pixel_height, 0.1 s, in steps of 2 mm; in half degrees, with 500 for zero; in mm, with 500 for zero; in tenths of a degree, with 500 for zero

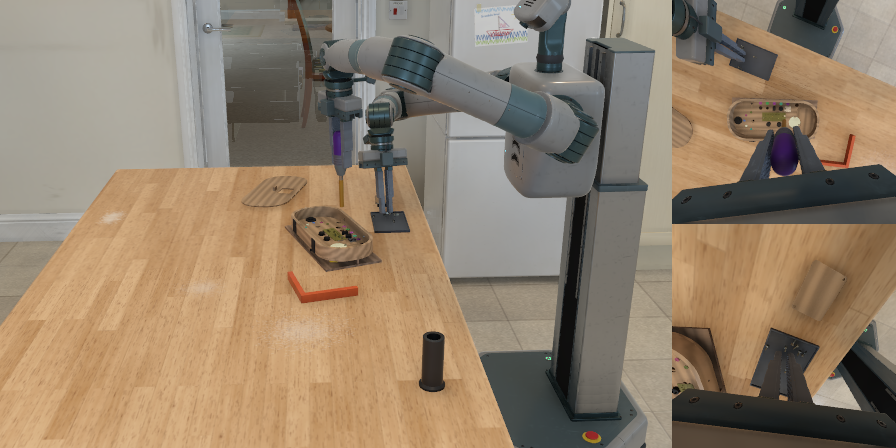R 132 773 2105, 6 97 -24, 96 0 27, 10. L 9 568 1893, 3 100 2, 53 0 -85, 34. Base. Camera 1562, 0 36 93, 100 1 0

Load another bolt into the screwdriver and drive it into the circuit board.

R385209392517516503500 L341159497500500500490 B500500500
